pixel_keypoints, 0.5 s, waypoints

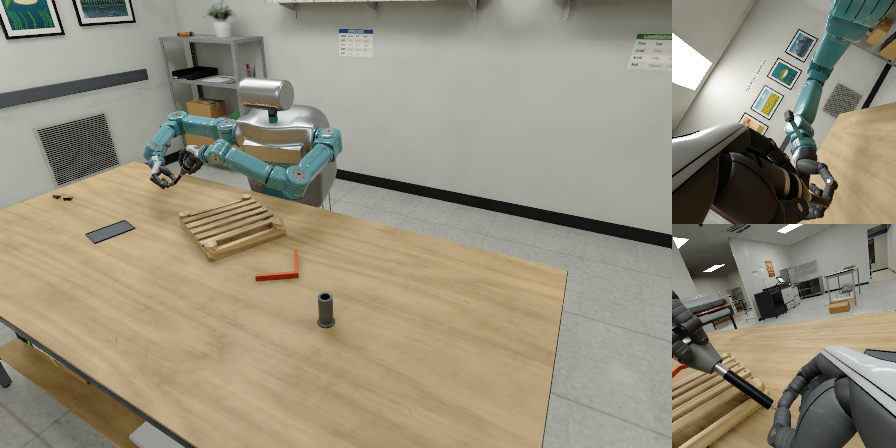R -646 -151 1627, 79 61 -1, -35 45 -82, 0, tips 17 40 106, 19 52 108, 7 45 64. L -570 -215 1561, -59 61 53, 58 78 -25, 25, tips 18 -28 123, 24 -68 124, 5 -69 124. Base. Camera 761, -2 -87 -49

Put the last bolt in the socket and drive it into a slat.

R315415500t501503499i501495497m500500499 L362382497355418509348412496t501473490i498516494m500515493
